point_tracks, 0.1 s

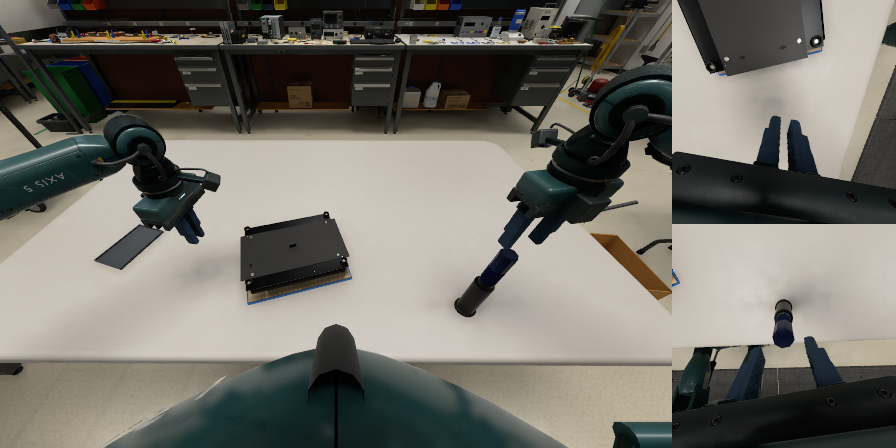R 309 23 393, 0 71 71, 98 -12 12, 48. L -298 23 502, 0 71 71, -17 70 -70, 10. Base. Head 0 45. Camera 1304, 0 -71 -71
0: (573.3, 175.2, 0.308)
1: (503.5, 239.6, 0.389)
2: (539.8, 234.2, 0.397)
10: (164.9, 187.9, 0.418)
11: (189.5, 239.3, 0.492)
12: (197.9, 228.9, 0.513)
base: (0.000, 0.000, 0.000)
head: (0.000, 0.786)

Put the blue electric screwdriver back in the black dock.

done
